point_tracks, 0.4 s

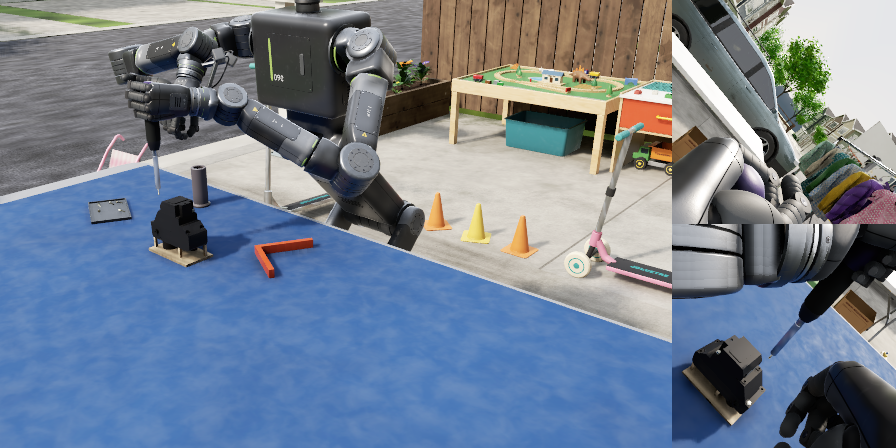R -342 -194 1656, 6 93 36, -44 35 -83, 0, tips 18 36 107, 19 57 108, 6 43 74, -10 41 66, -21 39 60. L -439 -283 1480, -96 -21 19, 24 -25 94, 0, tips 36 -63 103, 20 -36 70, 5 -34 69, -9 -31 65, -22 -31 60. Base. Camera 1423, 0 -93 -38
0: (178.7, 86.3, 1.612)
1: (188.5, 137.5, 1.664)
2: (183.1, 139.7, 1.647)
3: (0.018, 0.036, 0.107)
4: (0.019, 0.057, 0.108)
5: (0.006, 0.043, 0.074)
6: (-0.010, 0.041, 0.066)
7: (-0.021, 0.039, 0.060)
10: (174.7, 95.1, 1.457)
11: (123.6, 84.7, 1.489)
12: (118.6, 85.4, 1.471)
13: (0.036, -0.063, 0.103)
14: (0.020, -0.036, 0.070)
15: (0.005, -0.034, 0.069)
16: (-0.009, -0.031, 0.065)
17: (-0.022, -0.031, 0.060)
base: (0.000, 0.000, 0.000)

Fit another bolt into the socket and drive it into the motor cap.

0: (182.9, 85.9, 1.608)
1: (189.8, 137.1, 1.661)
2: (184.4, 139.2, 1.645)
3: (0.017, 0.037, 0.106)
7: (-0.021, 0.040, 0.059)
10: (174.9, 96.4, 1.458)
11: (123.9, 86.4, 1.491)
12: (118.8, 87.2, 1.473)
13: (0.035, -0.066, 0.102)
14: (0.021, -0.046, 0.055)
15: (0.005, -0.045, 0.061)
16: (-0.010, -0.042, 0.056)
17: (-0.021, -0.040, 0.047)
